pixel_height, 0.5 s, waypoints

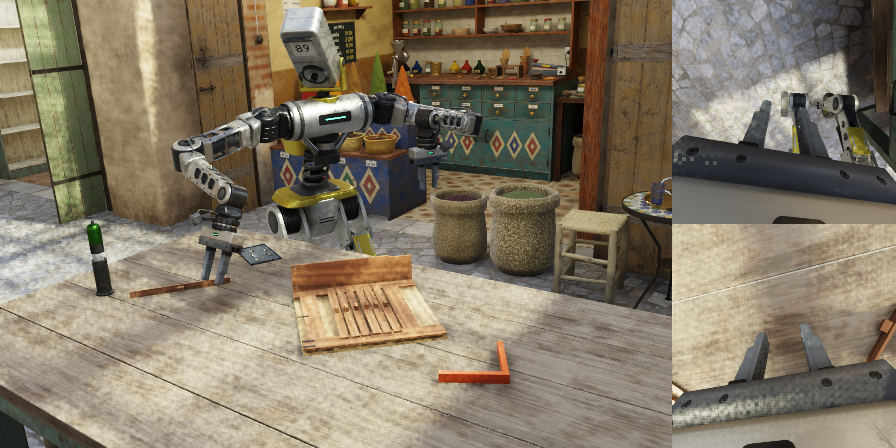R -344 600 1499, -28 90 -34, -79 -2 61, 40. L 261 525 1993, 1 100 -1, -95 0 -32, 32. Base. Camera 677, -2 30 95, 100 6 0

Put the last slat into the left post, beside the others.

R192273078545437481500 L428184152
